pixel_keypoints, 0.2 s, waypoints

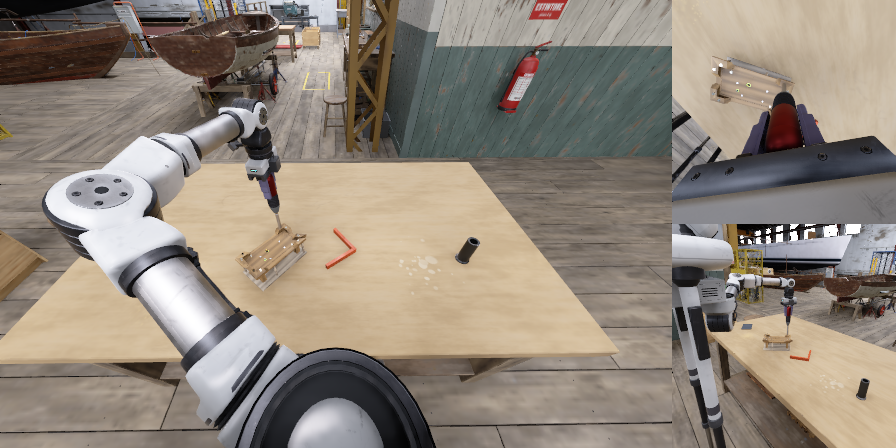R -202 -103 689, 0 69 72, 15 -71 69, 36. Base. Head 0 46. Camera 679, 0 -69 -72

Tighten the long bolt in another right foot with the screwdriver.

R424398506433453524435448488 B500500500
